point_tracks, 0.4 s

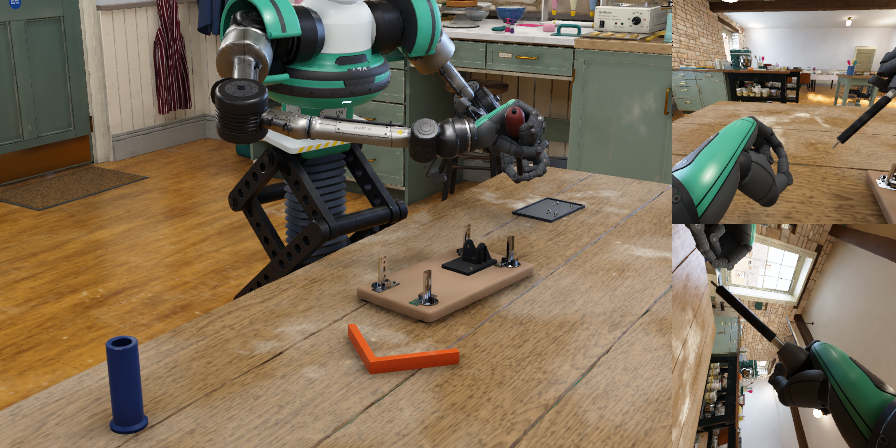R 373 -137 1578, 88 37 -29, 47 -71 51, 0, tips 36 62 103, 20 36 70, 5 35 71, -9 31 68, -22 29 67. L 385 -83 1798, 11 87 -48, -91 28 30, 0, tips 17 -42 106, 19 -51 107, 7 -44 67, -10 -41 60, -21 -40 54. Base. Camera 594, -1 -95 -31
0: (485.9, 120.8, 1.613)
1: (548.0, 148.2, 1.573)
2: (552.1, 140.5, 1.583)
3: (0.036, 0.062, 0.103)
4: (0.020, 0.036, 0.070)
5: (0.005, 0.035, 0.071)
6: (-0.009, 0.031, 0.068)
7: (-0.022, 0.029, 0.067)
10: (517.3, 131.3, 1.855)
11: (524.9, 182.7, 1.801)
12: (534.8, 179.7, 1.795)
13: (0.017, -0.042, 0.106)
14: (0.019, -0.051, 0.107)
15: (0.007, -0.044, 0.067)
16: (-0.010, -0.041, 0.060)
17: (-0.021, -0.040, 0.054)
base: (0.000, 0.000, 0.000)

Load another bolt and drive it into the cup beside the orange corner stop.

0: (467.0, 121.8, 1.569)
1: (528.8, 149.6, 1.518)
2: (533.6, 143.5, 1.531)
3: (0.035, 0.065, 0.102)
4: (0.021, 0.046, 0.059)
5: (0.004, 0.041, 0.054)
6: (-0.010, 0.039, 0.046)
7: (-0.021, 0.039, 0.044)
10: (524.8, 125.5, 1.838)
11: (526.8, 183.2, 1.813)
12: (536.5, 181.1, 1.803)
13: (0.021, -0.062, 0.091)
14: (0.024, -0.033, 0.094)
15: (0.007, -0.045, 0.063)
16: (-0.010, -0.042, 0.057)
17: (-0.021, -0.041, 0.052)
